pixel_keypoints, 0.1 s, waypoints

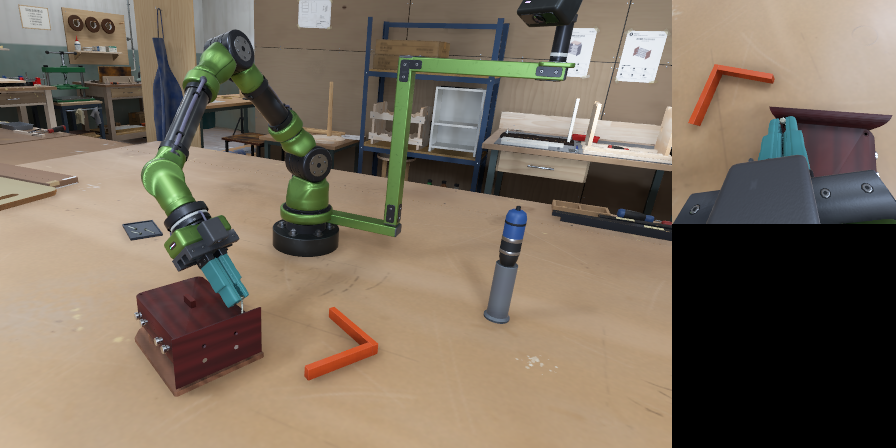R -155 109 679, 55 83 -10, -55 27 -79, 6. Camera 450, 5 -94 -35

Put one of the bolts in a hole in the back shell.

R359511502404604498394612506
